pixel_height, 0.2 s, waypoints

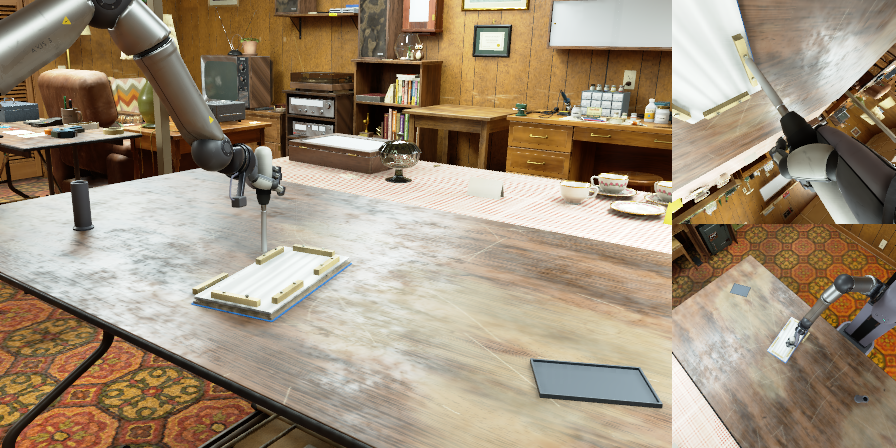R -87 268 1226, 92 20 34, -39 39 83, 0, tips 31 55 86, 17 30 59, 5 28 61, -8 28 59. Base. Camera 438, 0 27 96, 100 -1 0

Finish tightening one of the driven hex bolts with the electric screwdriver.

R289188157500501501500t498505497i500507486m501508481r499506478 B500500500
